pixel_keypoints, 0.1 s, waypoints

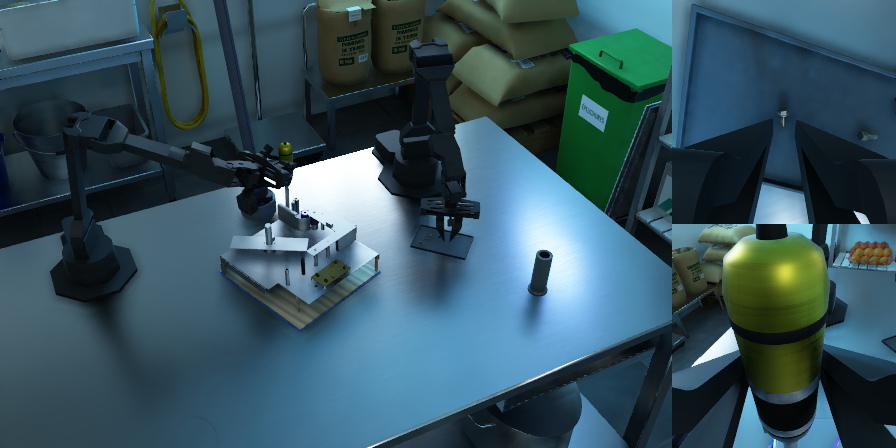R -120 -150 1901, 62 -18 76, 75 41 -52, 34. L 293 32 2005, 2 78 63, -99 -7 12, 13. Camera 1308, -1 -78 -63

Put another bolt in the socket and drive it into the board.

R418418500444404499458414501 L613466502605519501615520502
